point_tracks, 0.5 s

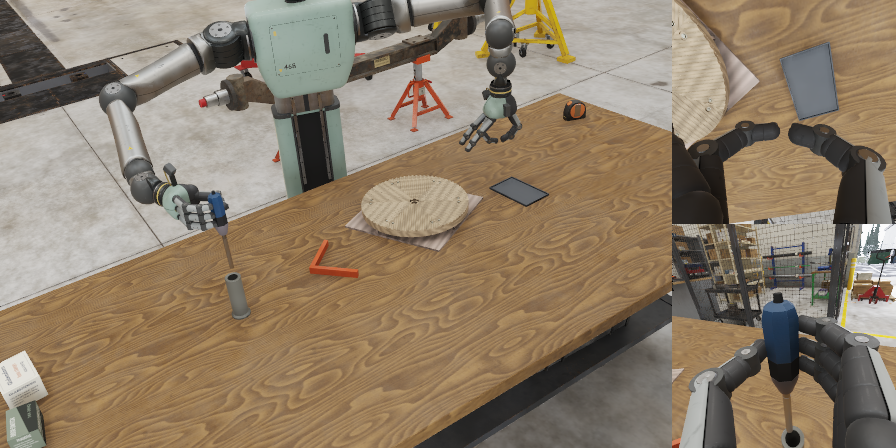R -273 -30 1492, 81 24 -53, -57 49 -66, 24, tips 0 -23 145, 23 19 147, 0 19 146, -23 19 146. L 468 -234 1895, 11 84 54, 97 -20 11, 7, tips 0 13 129, 23 -102 129, 0 -11 130, -23 -102 129. Base. Camera 1801, -11 -84 -53
0: (177.5, 197.9, 1.555)
1: (220.8, 205.1, 1.506)
2: (207.2, 214.3, 1.477)
3: (0.000, -0.023, 0.145)
4: (0.023, 0.019, 0.147)
5: (0.000, 0.019, 0.146)
6: (-0.023, 0.019, 0.146)
10: (499.2, 102.1, 1.831)
11: (502.7, 140.4, 1.897)
12: (493.8, 142.1, 1.894)
13: (0.000, 0.013, 0.129)
14: (0.023, -0.102, 0.129)
15: (0.000, -0.011, 0.130)
16: (-0.023, -0.102, 0.129)
base: (0.000, 0.000, 0.000)

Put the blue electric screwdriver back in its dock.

0: (178.7, 207.0, 1.570)
1: (219.3, 215.5, 1.515)
2: (210.3, 221.7, 1.496)
3: (0.000, 0.007, 0.131)
4: (0.023, 0.002, 0.141)
5: (0.000, 0.001, 0.139)
6: (-0.023, -0.001, 0.138)
10: (499.2, 102.0, 1.831)
11: (502.7, 140.3, 1.897)
12: (493.7, 142.1, 1.894)
13: (0.000, 0.014, 0.129)
14: (0.023, -0.103, 0.129)
16: (-0.023, -0.103, 0.129)
